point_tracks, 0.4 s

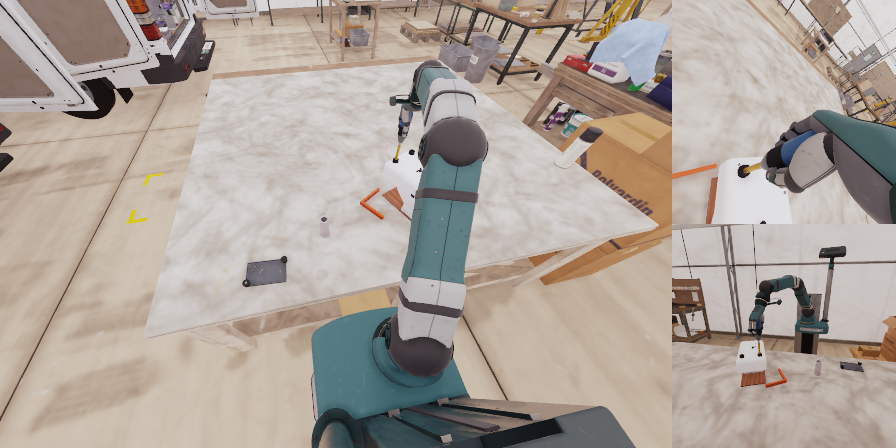R 250 -340 827, 4 66 75, 9 -75 66, 28, tips 16 26 124, 24 70 125, 7 69 125. Base. Camera 788, 0 -59 -80
0: (409.5, 95.5, 0.737)
1: (403.3, 134.0, 0.811)
2: (401.9, 127.8, 0.843)
3: (0.016, 0.026, 0.124)
4: (0.024, 0.070, 0.125)
5: (0.007, 0.069, 0.125)
base: (0.000, 0.000, 0.000)

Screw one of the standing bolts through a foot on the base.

0: (409.3, 95.7, 0.736)
1: (402.8, 133.2, 0.816)
2: (401.9, 128.9, 0.837)
3: (0.018, 0.054, 0.114)
4: (0.022, 0.057, 0.122)
5: (0.006, 0.055, 0.120)
